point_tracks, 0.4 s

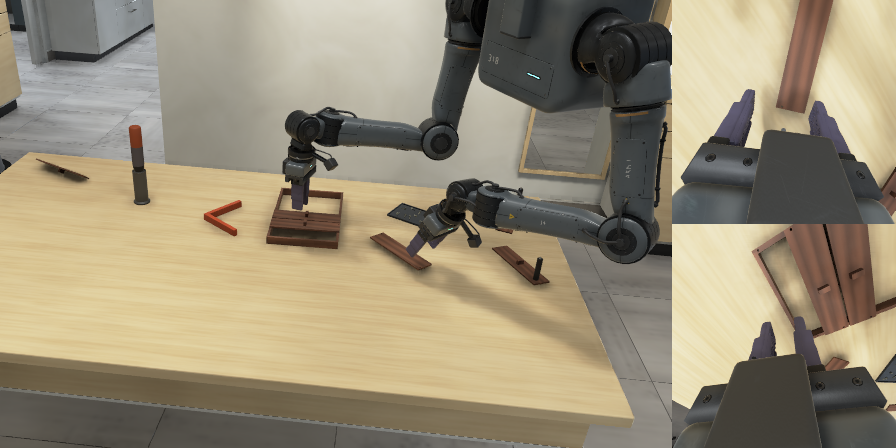R -94 -57 1685, -6 88 48, 33 -43 84, 26. L 218 55 1618, -38 59 72, 76 -26 60, 68. Base. Camera 893, 6 -88 -48
0: (300.5, 158.9, 1.628)
1: (295.7, 204.8, 1.666)
2: (302.3, 197.8, 1.704)
10: (445.4, 216.8, 1.531)
11: (433.2, 240.3, 1.644)
12: (409.6, 249.9, 1.591)
base: (0.000, 0.000, 0.000)

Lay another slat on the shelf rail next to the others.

0: (300.2, 158.7, 1.627)
1: (295.3, 204.6, 1.665)
2: (301.9, 197.6, 1.703)
10: (452.3, 216.5, 1.539)
11: (441.5, 238.4, 1.654)
12: (416.7, 247.8, 1.606)
